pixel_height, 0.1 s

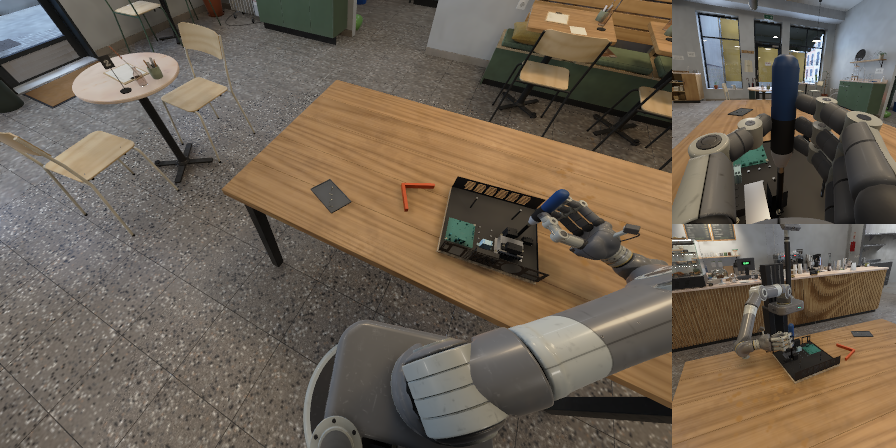R 622 605 447, -74 -14 66, 67 1 75, 26, tips 0 -26 176, 30 22 177, 0 23 177, -30 23 178. Base. Head 12 56. Camera 787, 0 83 56, 100 0 0

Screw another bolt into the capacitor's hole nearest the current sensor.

R549212183500500500485t500524491i500488495m500485495r500486495 B500500500
